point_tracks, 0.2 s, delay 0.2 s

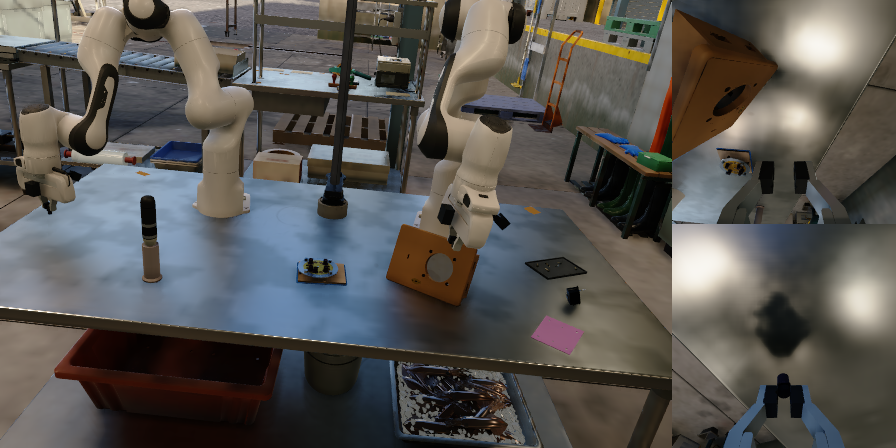R -826 -53 1554, -8 91 40, 88 26 -41, 10. L 270 40 1228, -21 88 42, 11 45 -89, 17. Camera 1460, 9 -91 -40
0: (42.6, 164.8, 1.506)
1: (44.7, 203.3, 1.560)
2: (51.6, 205.9, 1.548)
10: (470.3, 192.7, 1.178)
11: (456.3, 244.4, 1.212)
12: (451.3, 236.7, 1.245)

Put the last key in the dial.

0: (42.3, 144.8, 1.470)
1: (49.4, 185.7, 1.523)
2: (53.6, 187.0, 1.512)
10: (451.8, 189.5, 1.209)
11: (425.7, 235.3, 1.245)
12: (417.5, 225.3, 1.269)
